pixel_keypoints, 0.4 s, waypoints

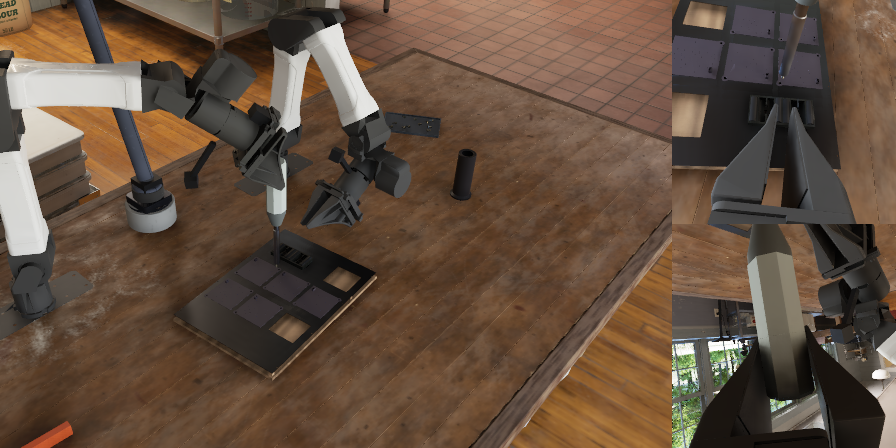R -102 -76 1195, 74 41 53, -23 -59 77, 34. L -53 -5 1328, -59 77 -23, -75 -42 51, 12. Camera 883, 4 -80 -60

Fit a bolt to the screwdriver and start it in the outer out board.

R383386503442446506438425499 L508423500465489500477500500
